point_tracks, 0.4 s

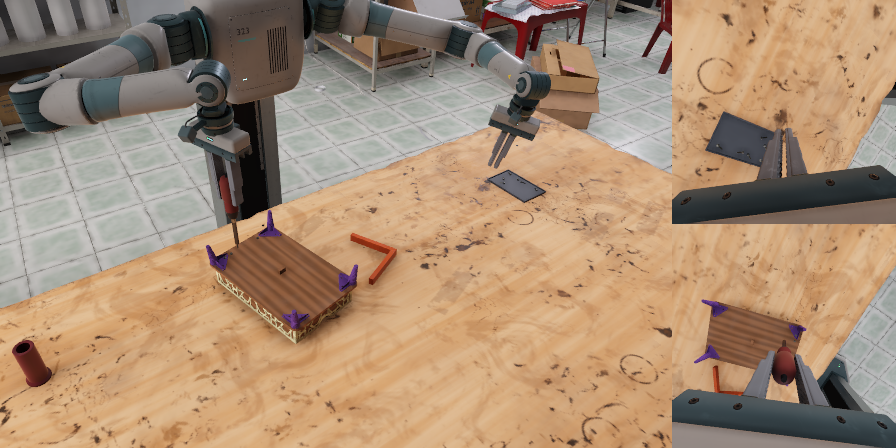R -230 -62 1165, 2 77 63, -80 -37 47, 35. L 468 -183 1589, -19 70 69, -92 -38 13, 7. Base. Camera 1684, 0 -79 -62
0: (220.4, 146.7, 1.089)
1: (238.0, 198.8, 1.152)
2: (220.0, 190.2, 1.178)
10: (510.2, 127.8, 1.507)
11: (489.0, 159.6, 1.591)
12: (497.7, 162.9, 1.587)
base: (0.000, 0.000, 0.000)

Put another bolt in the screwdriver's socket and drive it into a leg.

0: (203.2, 164.3, 1.099)
1: (215.5, 212.3, 1.170)
2: (209.1, 209.1, 1.179)
10: (515.9, 129.3, 1.537)
11: (501.1, 156.5, 1.638)
12: (510.6, 157.8, 1.634)
